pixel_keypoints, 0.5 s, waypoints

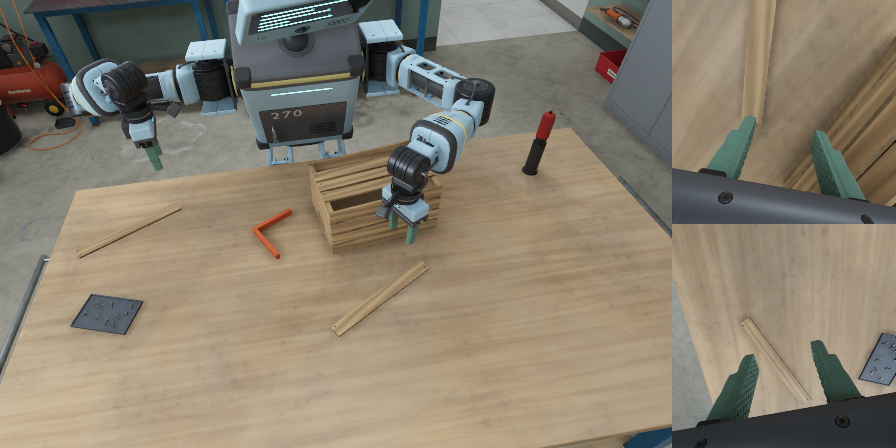R -452 -167 1098, 4 68 73, 30 69 -66, 52. L 163 20 1073, 4 69 73, -57 -58 58, 54. Base. Camera 931, -4 -68 -73

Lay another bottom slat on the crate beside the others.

R304339500321388500322413500 L580508538566542534586569536
